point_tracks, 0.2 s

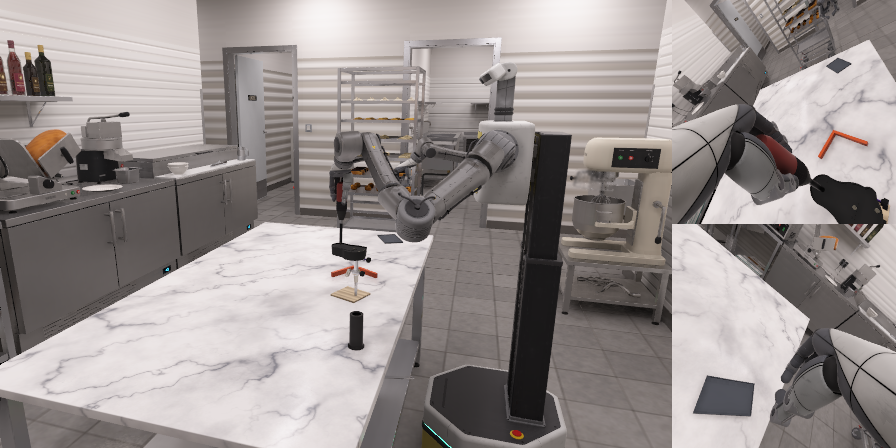R 334 -188 2361, 0 97 25, -97 -6 22, 3, tips 17 37 122, 18 65 124, 7 47 79, -11 44 72. L 23 -86 1629, -2 96 27, 23 27 -93, 29, tips 15 -29 134, 24 -73 135, 6 -74 135, -11 -68 131. Base. Camera 1424, 0 -97 -24
0: (401.8, 162.2, 2.331)
1: (403.2, 186.0, 2.358)
2: (398.6, 185.9, 2.363)
3: (0.017, 0.037, 0.122)
4: (0.018, 0.065, 0.124)
5: (0.007, 0.047, 0.079)
6: (-0.011, 0.044, 0.072)
10: (342.4, 164.2, 1.596)
11: (343.4, 200.0, 1.607)
12: (339.9, 196.9, 1.652)
13: (0.015, -0.029, 0.134)
14: (0.024, -0.073, 0.135)
15: (0.006, -0.074, 0.135)
16: (-0.011, -0.068, 0.131)
base: (0.000, 0.000, 0.000)

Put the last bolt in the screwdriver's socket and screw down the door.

4: (0.018, 0.065, 0.123)
6: (-0.011, 0.044, 0.071)
10: (342.4, 164.7, 1.598)
11: (342.8, 199.9, 1.615)
12: (340.4, 197.8, 1.647)
13: (0.020, -0.072, 0.114)
14: (0.022, -0.046, 0.125)
15: (0.006, -0.058, 0.128)
